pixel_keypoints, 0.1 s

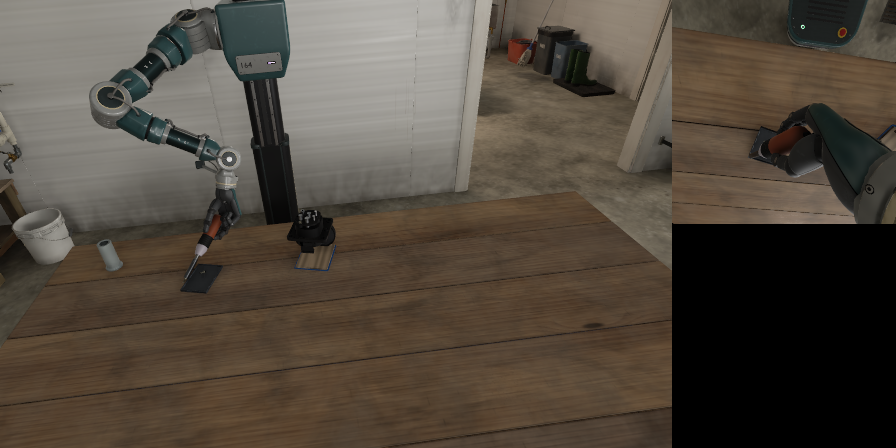R -367 24 1206, -35 85 -40, 25 49 83, 26, tips 16 26 124, 23 68 125, 7 67 125, -10 43 56, -22 42 51. Base. Camera 761, -6 -83 -56

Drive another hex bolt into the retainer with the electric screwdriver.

R386449467367503484374508476t502531489i498483495m499485493r500499500l501499500 B500500500
